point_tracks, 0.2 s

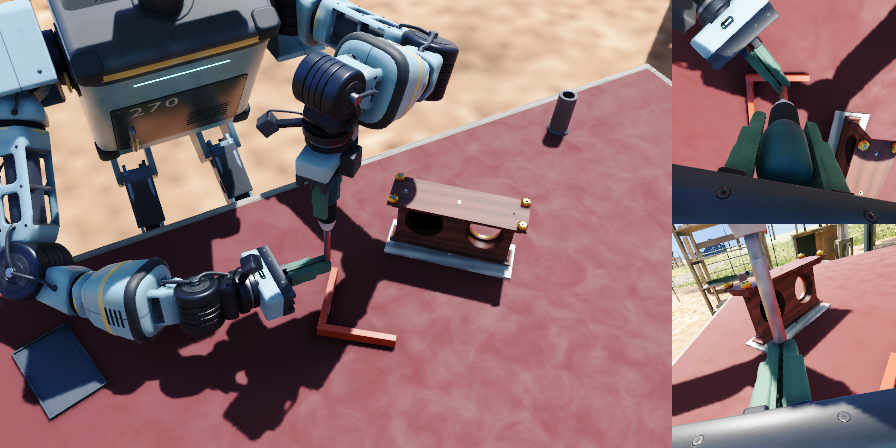R -23 66 1107, 89 -27 38, 46 66 -59, 2. L -13 -35 1001, -2 66 75, 40 -68 61, 34. Base. Camera 1727, 0 -67 -74
0: (252.6, 285.8, 1.061)
1: (318.0, 258.8, 1.113)
2: (323.9, 268.2, 1.100)
10: (327.0, 137.9, 0.911)
11: (333.3, 187.4, 1.017)
12: (318.3, 211.6, 0.984)
base: (0.000, 0.000, 0.000)

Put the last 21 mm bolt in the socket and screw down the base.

0: (252.5, 285.8, 1.061)
1: (316.5, 256.4, 1.116)
2: (325.3, 270.5, 1.097)
10: (326.9, 137.6, 0.910)
11: (328.6, 194.5, 1.007)
12: (323.1, 203.4, 0.994)
